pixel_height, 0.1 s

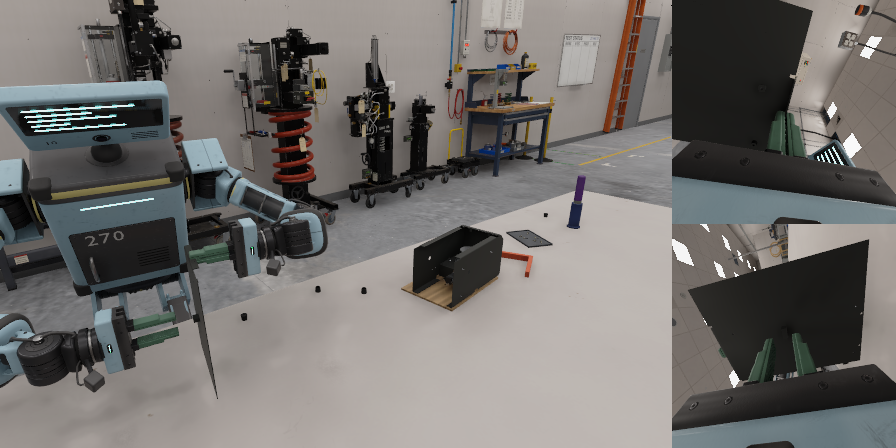R -341 456 690, 90 0 44, 0 100 1, 25. L -288 334 740, -90 -1 -43, 1 -100 0, 1. Base. Camera 624, -1 35 94, 100 4 0

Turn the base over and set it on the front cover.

R179321169500500500500 L195255292499500500499 B500500500
